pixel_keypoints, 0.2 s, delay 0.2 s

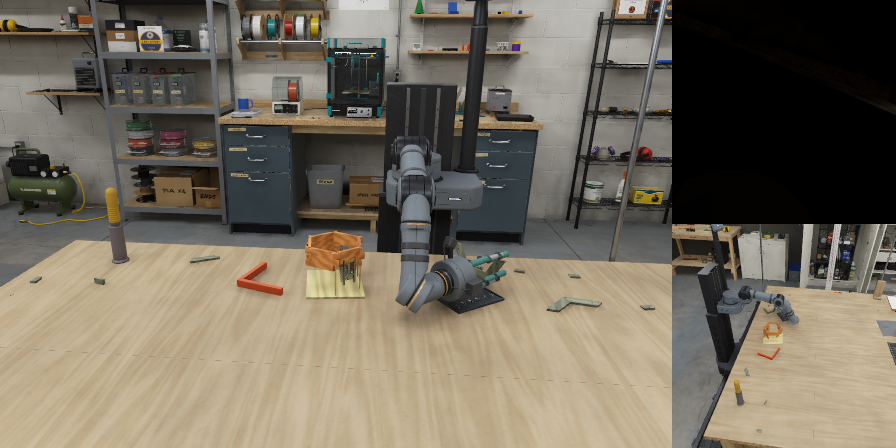R 419 100 1306, 82 -19 55, -29 68 67, 44. Base. Camera 595, 0 -94 -33

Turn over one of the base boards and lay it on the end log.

R636560485669542504652567496
